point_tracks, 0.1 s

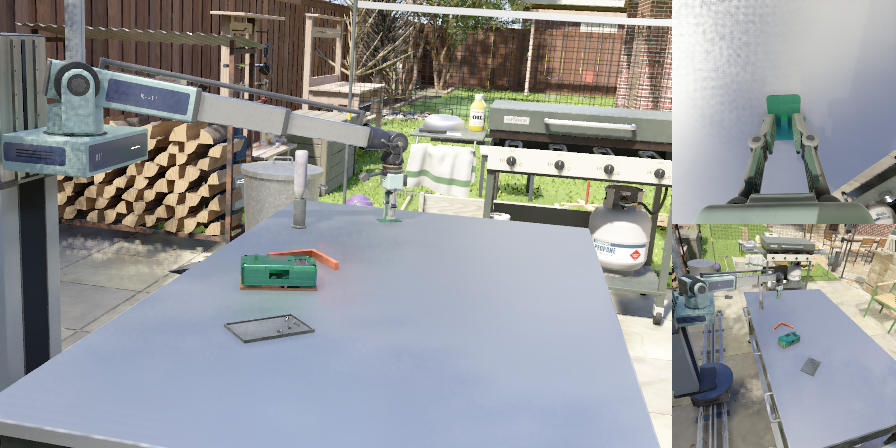R 169 -30 2531, -4 97 23, -31 -23 92, 22. Base. Camera 555, 5 -97 -23
0: (390.9, 175.8, 2.503)
1: (391.1, 214.9, 2.512)
2: (386.2, 211.9, 2.550)
base: (0.000, 0.000, 0.000)

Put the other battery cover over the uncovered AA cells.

0: (390.9, 175.8, 2.503)
1: (389.9, 214.2, 2.521)
2: (387.4, 212.6, 2.541)
